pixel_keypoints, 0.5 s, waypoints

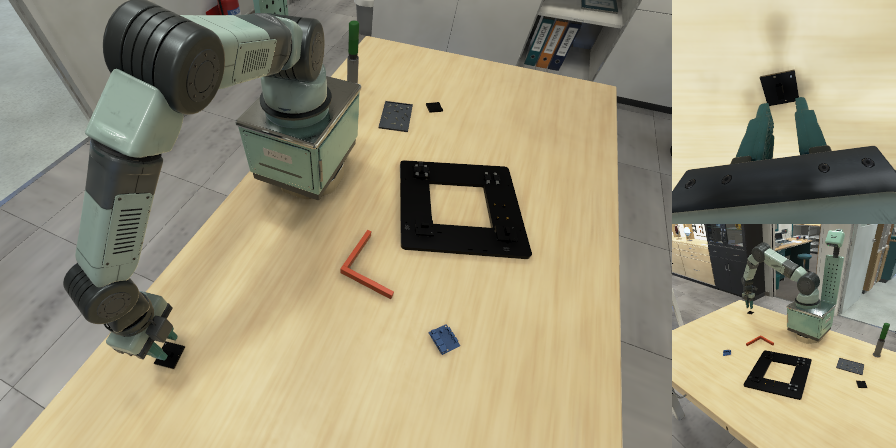R -328 228 688, 1 61 79, 24 -77 59, 28. Camera 743, -1 -61 -79

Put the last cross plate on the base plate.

R298642512320699510332663510
